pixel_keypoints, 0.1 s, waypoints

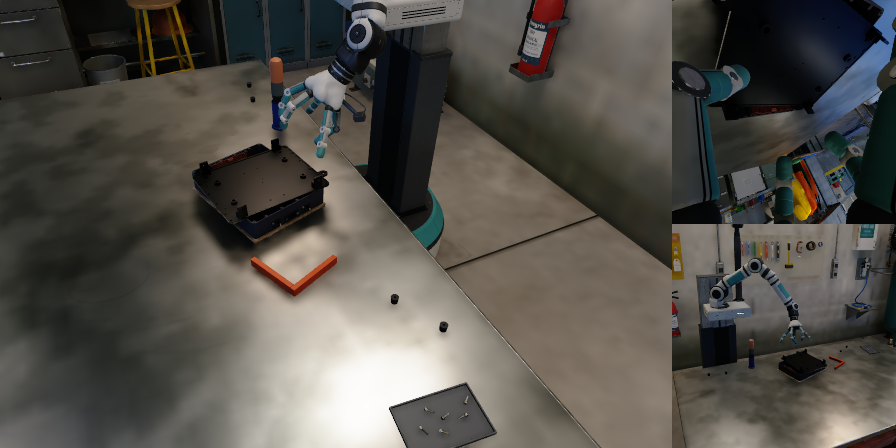R -88 -229 1173, -61 67 41, -78 -42 -47, 90, tips 0 -59 146, 113 -37 129, 30 41 146, -29 40 147, -113 -37 129. Base. Camera 773, 2 -76 -65

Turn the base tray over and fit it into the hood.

R508294512489368502462341498t500509500i500500500m493491500r507490500l500500500
